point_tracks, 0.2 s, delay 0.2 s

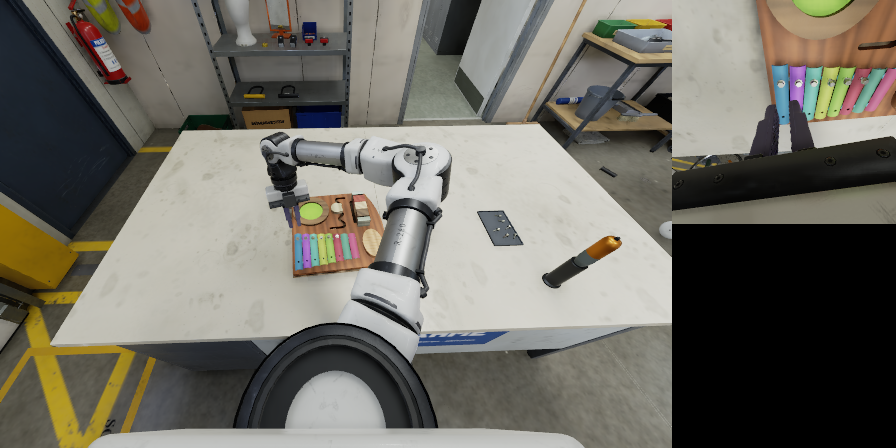R -124 -5 740, 10 82 57, 96 -23 17, 13. Base. Head 0 52. Camera 685, 0 -62 -79
0: (285.0, 184.9, 0.672)
1: (287.9, 222.7, 0.737)
2: (299.0, 220.1, 0.743)
base: (0.000, 0.000, 0.000)
head: (-0.001, 0.907)

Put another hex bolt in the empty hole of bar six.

0: (284.7, 183.9, 0.668)
1: (287.7, 221.9, 0.734)
2: (298.8, 219.3, 0.740)
head: (-0.002, 0.907)
